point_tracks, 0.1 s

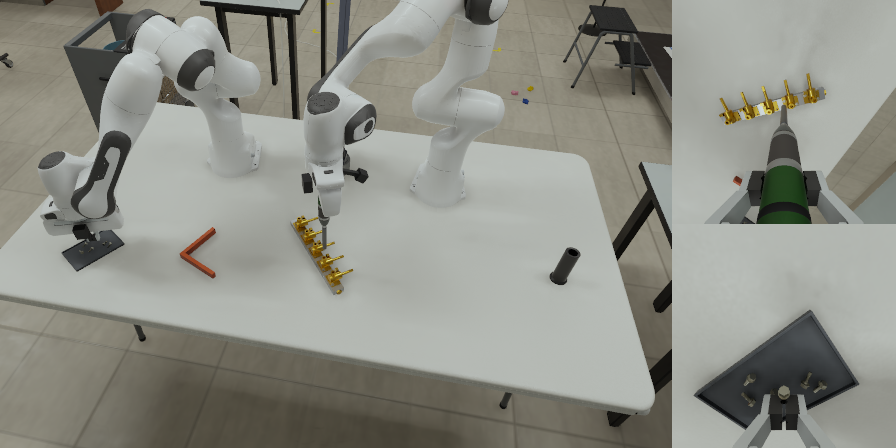R -709 37 1387, 0 70 71, 99 -11 11, 3. L -30 -60 1198, -1 69 72, 20 71 -68, 31. Camera 1075, 2 -70 -72
0: (75.8, 205.9, 1.301)
1: (87.7, 236.2, 1.386)
2: (95.8, 235.3, 1.388)
10: (322.8, 161.6, 1.111)
11: (325.0, 206.1, 1.180)
12: (321.3, 192.3, 1.215)

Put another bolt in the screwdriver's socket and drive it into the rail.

0: (80.3, 200.8, 1.279)
1: (96.6, 232.0, 1.364)
2: (103.5, 231.4, 1.363)
10: (322.9, 161.2, 1.111)
11: (323.9, 201.5, 1.190)
12: (322.4, 196.1, 1.204)
